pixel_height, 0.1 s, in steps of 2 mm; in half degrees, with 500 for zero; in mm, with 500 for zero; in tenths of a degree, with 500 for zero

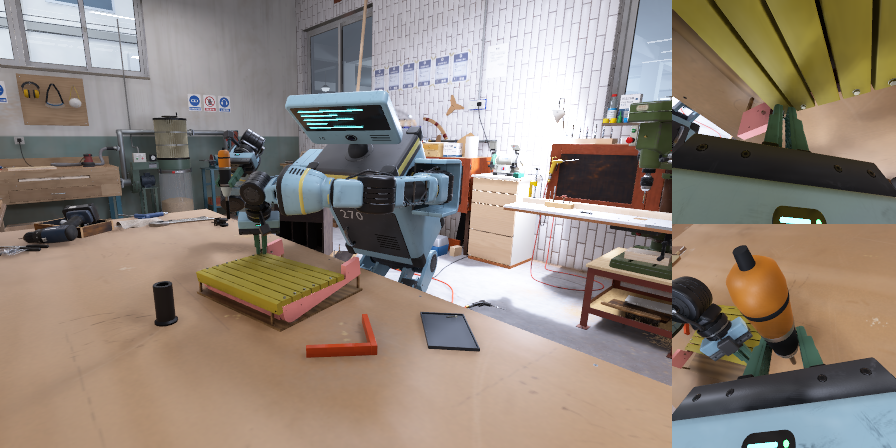R -337 128 1161, -25 57 -79, -95 1 30, 35. L -220 314 1074, -6 91 40, -99 0 -14, 6. Base. Camera 1153, 0 22 98, 100 0 0

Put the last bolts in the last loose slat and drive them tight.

R225181513500500500465 L260248419500500500515
